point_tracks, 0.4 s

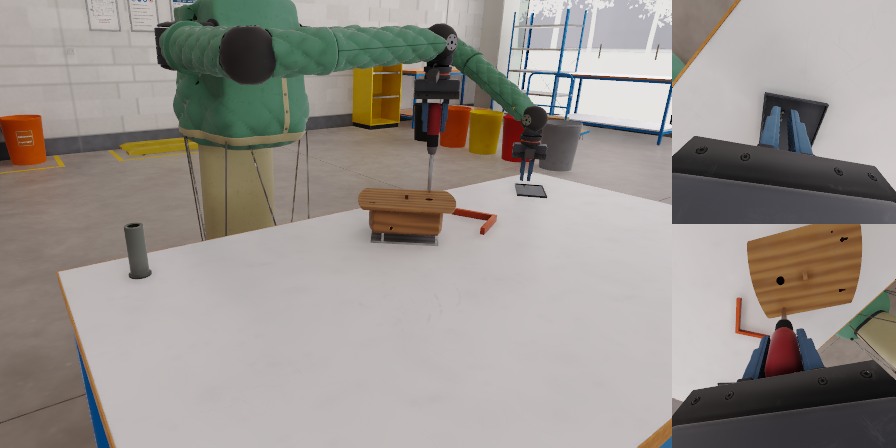R 256 -254 1280, 0 94 34, -100 -3 8, 35. L 683 -168 1763, -1 93 35, 95 12 -29, 12. Camera 477, 1 -94 -34
0: (436.0, 78.5, 1.240)
1: (443.3, 126.3, 1.278)
2: (422.1, 126.0, 1.282)
10: (529.2, 143.3, 1.721)
11: (529.0, 176.7, 1.759)
12: (519.6, 175.9, 1.768)

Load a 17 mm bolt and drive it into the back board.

0: (436.0, 78.3, 1.240)
1: (441.4, 126.2, 1.278)
2: (424.0, 125.9, 1.282)
10: (528.2, 142.6, 1.714)
11: (527.7, 176.4, 1.748)
12: (519.1, 175.2, 1.764)
